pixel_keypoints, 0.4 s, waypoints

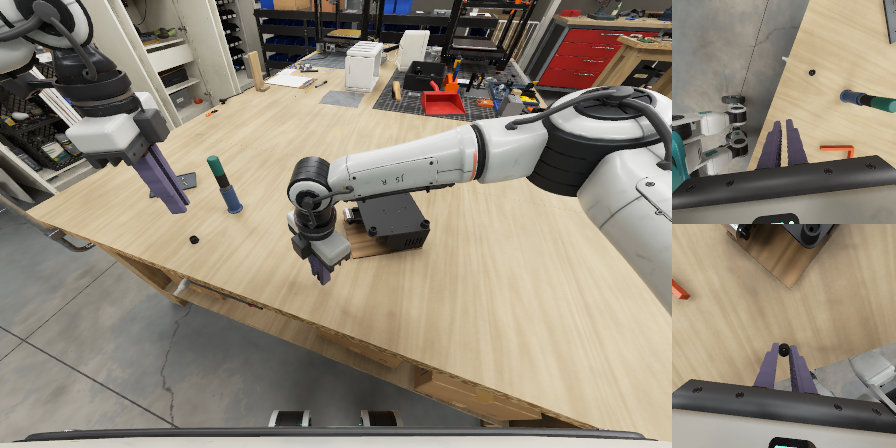R -34 115 512, 0 66 75, 65 57 -50, 20. L -290 -38 412, 0 68 74, -18 -72 66, 10. Base. Head 0 48. Camera 513, 0 -67 -74

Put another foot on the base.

R526521446518567446524575464 L300376500345459504340478495 B500500500
